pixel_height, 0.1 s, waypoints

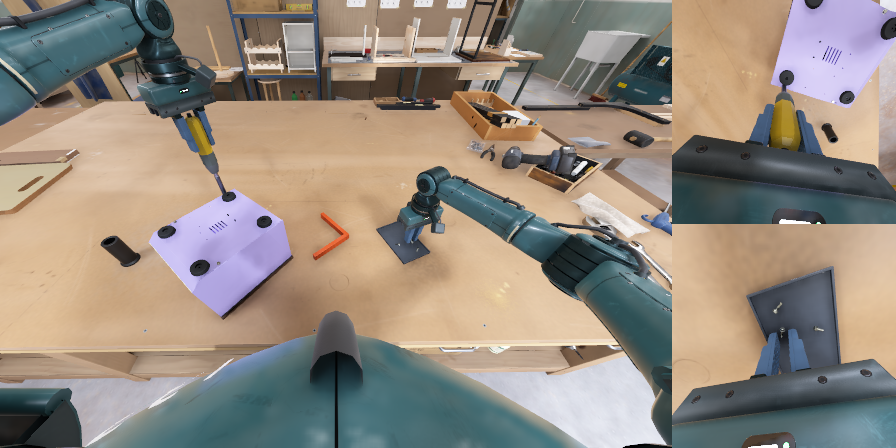R 231 524 449, -1 100 1, -93 -1 -36, 14. L -300 232 476, 0 100 0, -56 0 -83, 29. Base. Head 0 46. Camera 541, 0 72 69, 100 0 0

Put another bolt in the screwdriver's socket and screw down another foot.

R410237014 L201143305499500500471 B500501500 E500499
